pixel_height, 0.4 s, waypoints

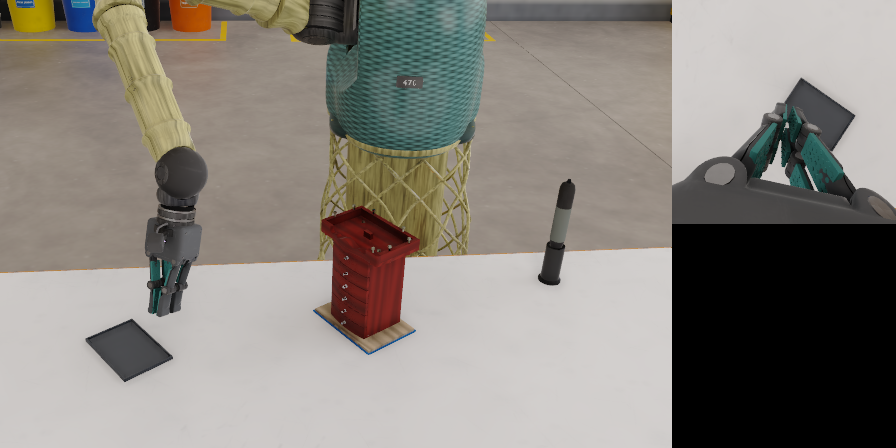R -275 739 1034, -14 95 -28, -87 2 50, 6. Base. Camera 854, 1 49 87, 100 -3 0

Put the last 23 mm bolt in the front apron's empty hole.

R189281146476455506497 B500500500
